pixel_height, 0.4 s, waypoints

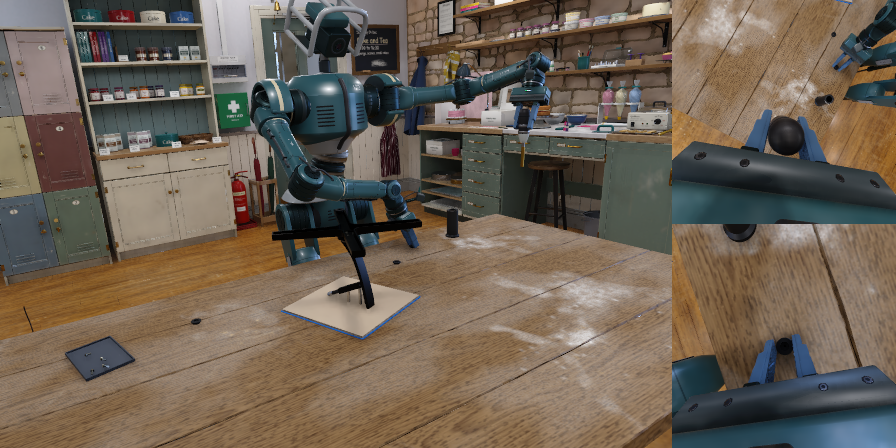R 224 497 1474, 37 91 16, 40 0 -92, 24. L 592 141 1520, -30 90 -32, -73 0 68, 34. Base. Camera 515, -2 27 96, 100 6 0

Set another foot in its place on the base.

R411240022500501500486 L522124375500500500466 B500500500
